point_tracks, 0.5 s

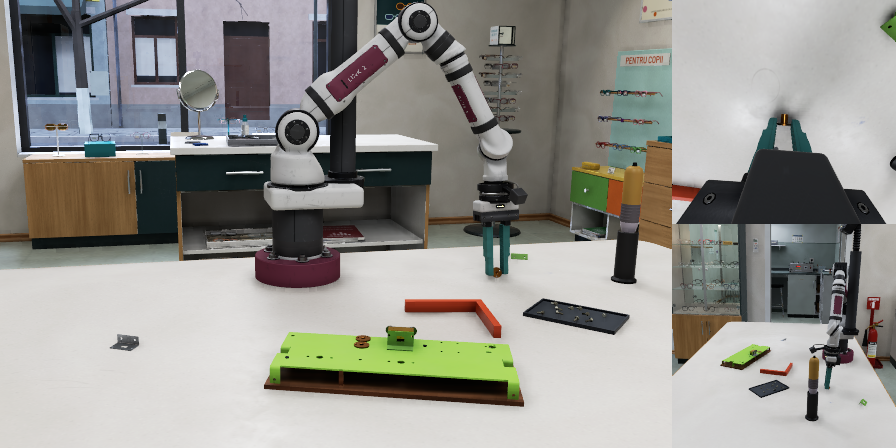R 322 89 1383, 5 99 13, 97 -8 21, 20. Camera 385, 1 -98 -20
0: (494.8, 208.1, 1.367)
1: (486.5, 268.4, 1.379)
2: (505.1, 266.6, 1.388)

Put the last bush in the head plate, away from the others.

0: (495.3, 201.7, 1.365)
1: (491.5, 261.8, 1.379)
2: (500.8, 260.9, 1.383)
